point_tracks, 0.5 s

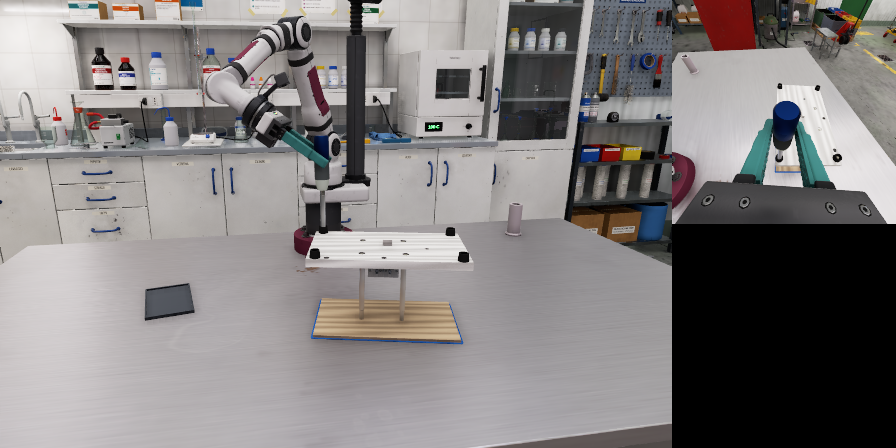R -25 -127 929, 82 58 4, -15 28 -95, 30. Camera 449, -1 -96 -28
0: (272.2, 123.3, 0.924)
1: (324.3, 157.0, 0.953)
2: (320.0, 160.8, 0.905)

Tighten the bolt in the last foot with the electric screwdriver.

0: (272.6, 124.9, 0.925)
1: (323.2, 159.7, 0.939)
2: (321.5, 161.3, 0.920)
